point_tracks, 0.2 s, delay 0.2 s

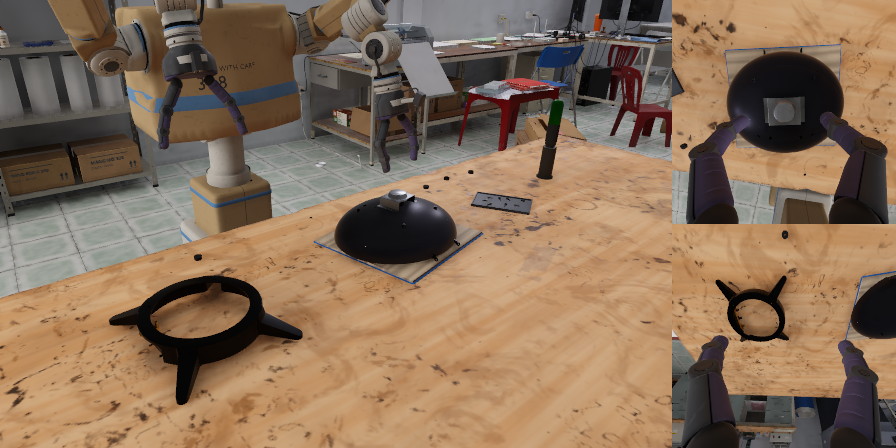R -232 -160 892, 16 96 23, 80 -26 54, 126, tips 0 -74 146, 0 74 147. L 140 -140 1104, 20 94 28, -66 33 -67, 85, tips 0 51 146, 0 -51 147. Base. Camera 542, 0 -90 -43
0: (188.2, 62.3, 0.864)
1: (163.0, 139.8, 0.852)
2: (240.8, 126.0, 0.931)
3: (0.000, -0.074, 0.146)
4: (0.000, 0.074, 0.147)
10: (390.0, 103.5, 1.071)
11: (384.7, 165.0, 1.069)
12: (412.6, 153.0, 1.139)
13: (0.000, 0.051, 0.146)
14: (0.000, -0.051, 0.147)
base: (0.000, 0.000, 0.000)

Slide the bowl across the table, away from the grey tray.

0: (188.5, 62.0, 0.865)
1: (163.2, 139.3, 0.853)
2: (241.0, 125.7, 0.932)
10: (390.6, 109.5, 1.074)
11: (385.7, 170.7, 1.071)
12: (413.5, 158.6, 1.141)
13: (0.000, 0.052, 0.146)
14: (0.000, -0.052, 0.147)
